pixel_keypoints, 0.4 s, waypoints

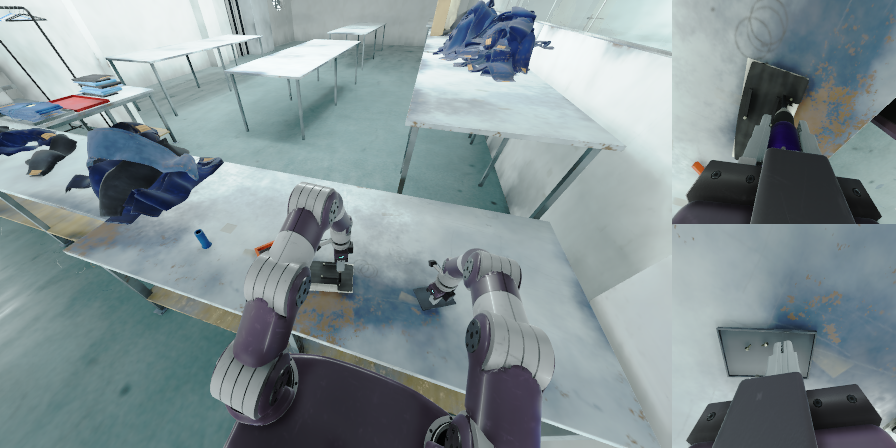R 395 305 902, 0 70 71, -91 29 -29, 2. L 17 155 884, 0 70 71, 5 71 -70, 37. Base. Camera 894, 0 -70 -71

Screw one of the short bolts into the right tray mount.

R606588500597611498595612502 L508531494506562512506555482 B500499500
